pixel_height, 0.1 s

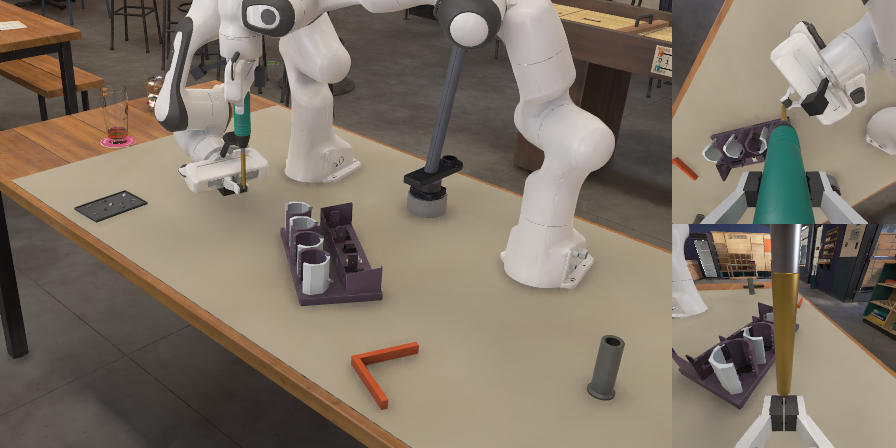R -188 769 1645, 57 21 -79, -81 0 -59, 1. L -181 566 1635, 0 100 0, 7 0 100, 36. Camera 888, 2 46 89, 100 -4 0

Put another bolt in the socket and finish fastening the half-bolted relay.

R240187118500500500514 L241103323500500500490
